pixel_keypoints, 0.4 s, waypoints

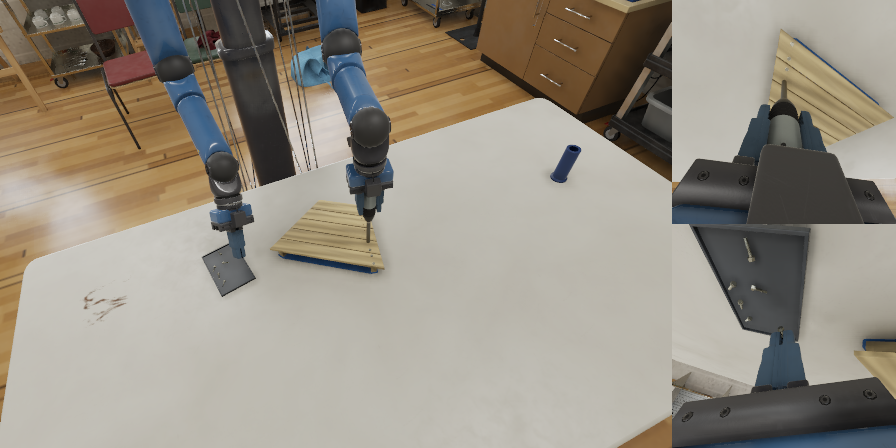R -253 75 977, 11 96 27, 73 -26 63, 2. L 78 -42 886, 6 64 77, -98 17 -7, 33. Base. Camera 832, -6 -64 -76

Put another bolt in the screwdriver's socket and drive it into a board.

R397468522403537503406535501 L532417505528475505535473503 B500500500
